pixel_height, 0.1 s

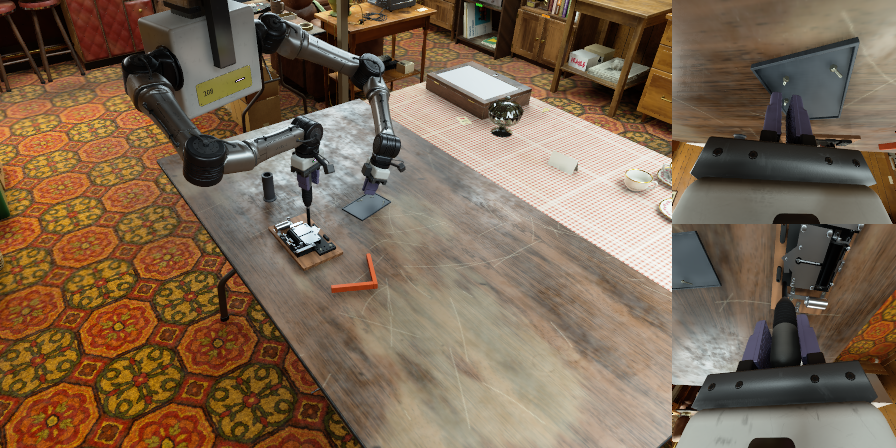R -104 892 1352, -2 100 2, -63 0 -78, 32. L 91 1042 1522, -32 94 -9, 28 0 -96, 10. Base. Camera 1083, -1 62 79, 100 2 0

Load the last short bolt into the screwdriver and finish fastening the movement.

R307182185500500500468 L368188043500500500505 B500500500
